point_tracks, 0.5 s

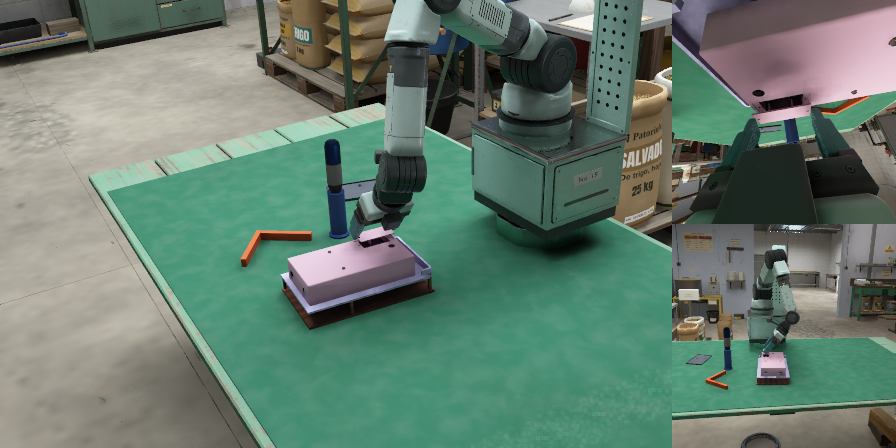R 77 5 1571, -18 43 88, -92 23 -31, 75. Camera 854, -8 -88 -46
0: (387.1, 198.2, 1.465)
1: (393.8, 220.2, 1.586)
2: (351.5, 231.0, 1.557)

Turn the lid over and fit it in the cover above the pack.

0: (386.7, 200.4, 1.468)
1: (392.6, 222.5, 1.588)
2: (352.0, 233.0, 1.560)
